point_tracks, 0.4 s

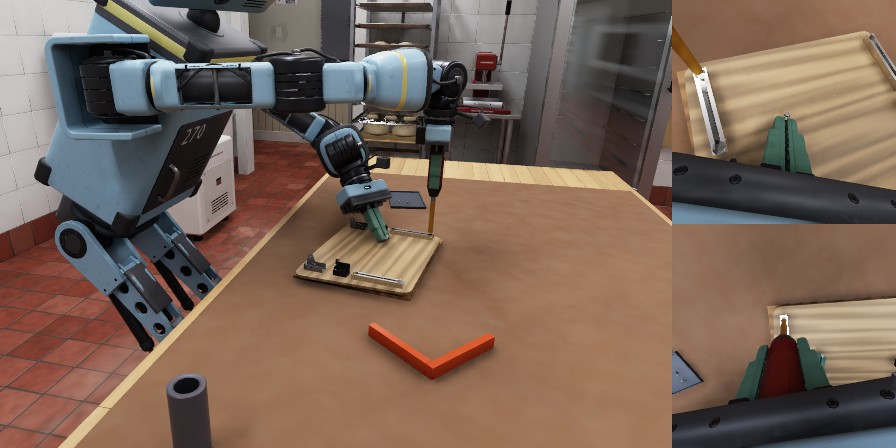R 209 -92 1061, -2 94 34, -23 33 -92, 30. L 99 26 1077, 39 89 -24, -80 19 -57, 2. Base. Camera 426, 2 -94 -35
0: (438.5, 122.4, 1.020)
1: (434.1, 176.7, 1.084)
2: (433.0, 182.7, 1.038)
10: (358.5, 186.2, 1.106)
11: (377.2, 236.0, 1.071)
12: (384.7, 233.9, 1.083)
base: (0.000, 0.000, 0.000)

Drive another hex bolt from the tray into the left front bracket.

0: (440.0, 102.8, 1.007)
1: (435.2, 160.5, 1.057)
2: (434.7, 162.6, 1.039)
10: (356.7, 181.6, 1.107)
11: (375.4, 231.1, 1.073)
12: (382.5, 229.2, 1.084)
